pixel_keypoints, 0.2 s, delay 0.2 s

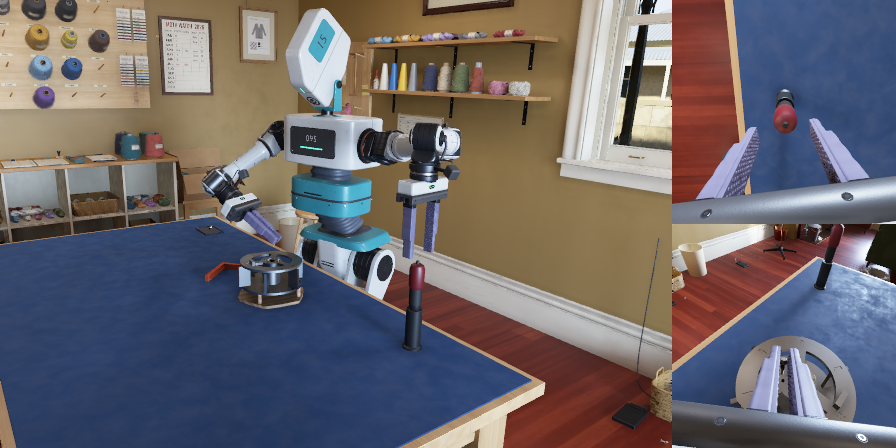R -180 41 1584, 73 65 -21, -45 22 -86, 11. L 192 59 1252, -3 96 26, -73 16 -66, 66. Base. Camera 622, 3 -97 -26

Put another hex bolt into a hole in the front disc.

R411493500441531497437534502 L585461500
